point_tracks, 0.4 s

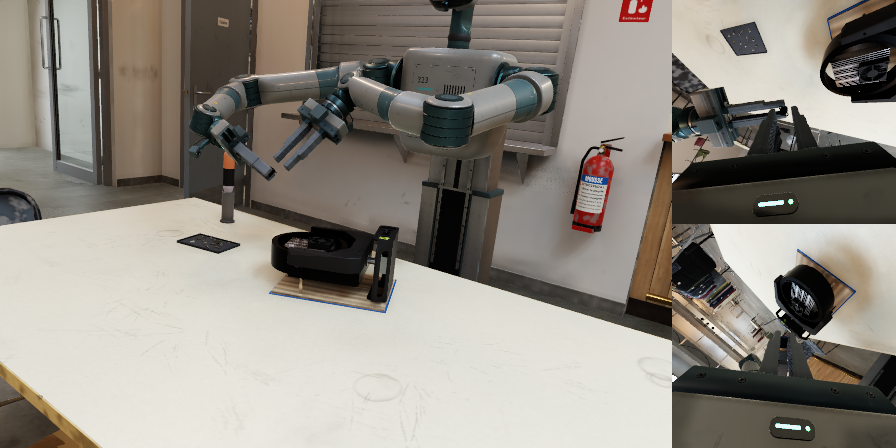R -170 -127 1330, 69 58 -43, 22 40 89, 13. L -129 -157 1337, -68 72 -14, 69 57 -43, 28. Base. Camera 475, 8 -96 -26
0: (236.0, 146.3, 1.382)
1: (263.7, 168.1, 1.316)
2: (268.3, 174.7, 1.345)
10: (316.2, 126.0, 1.353)
11: (289.3, 164.8, 1.326)
12: (276.6, 154.7, 1.347)
base: (0.000, 0.000, 0.000)

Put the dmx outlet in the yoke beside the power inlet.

0: (236.0, 146.3, 1.382)
1: (264.6, 169.4, 1.321)
2: (267.4, 173.4, 1.339)
10: (310.6, 130.0, 1.352)
11: (284.1, 169.0, 1.323)
12: (271.2, 158.9, 1.343)
